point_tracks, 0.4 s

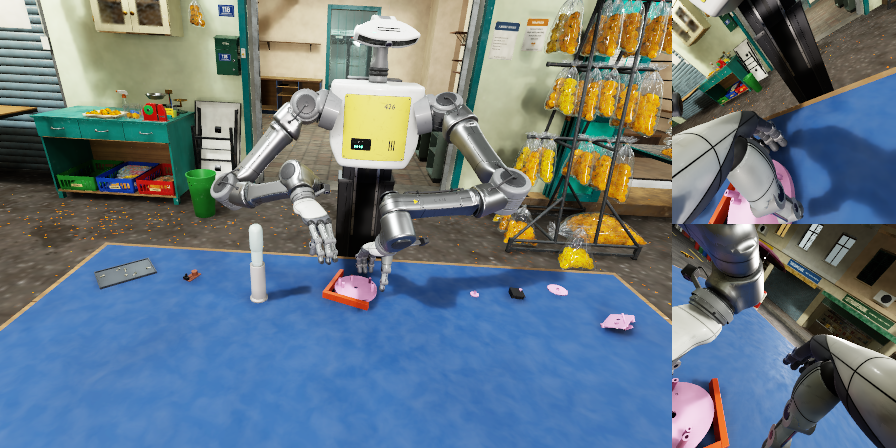R -34 76 947, 10 99 12, 39 8 -92, 104, tips 9 -10 133, 25 112 135, 6 113 135, -11 113 131. L 117 156 1085, -4 90 43, 38 41 -83, 80, tips 11 -3 134, 25 -98 135, 6 -101 135, -12 -101 131. Base. Camera 628, 5 -90 -43
0: (316.9, 206.4, 0.932)
1: (313.7, 249.4, 1.004)
2: (330.7, 256.6, 0.890)
3: (0.009, -0.010, 0.133)
4: (0.025, 0.112, 0.135)
5: (0.006, 0.113, 0.135)
6: (-0.011, 0.113, 0.131)
10: (378.7, 240.1, 1.034)
11: (383.3, 285.5, 1.043)
12: (367.2, 267.5, 1.126)
13: (0.011, -0.003, 0.134)
14: (0.025, -0.098, 0.135)
15: (0.006, -0.101, 0.135)
16: (-0.012, -0.101, 0.131)
base: (0.000, 0.000, 0.000)

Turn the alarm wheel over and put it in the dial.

0: (317.2, 206.1, 0.933)
1: (313.9, 249.2, 1.004)
2: (330.9, 256.4, 0.890)
5: (0.007, 0.113, 0.135)
10: (380.5, 230.5, 1.020)
11: (385.3, 276.8, 1.028)
12: (368.5, 258.8, 1.114)
13: (0.010, -0.002, 0.134)
14: (0.025, -0.100, 0.135)
15: (0.006, -0.100, 0.135)
16: (-0.011, -0.101, 0.130)
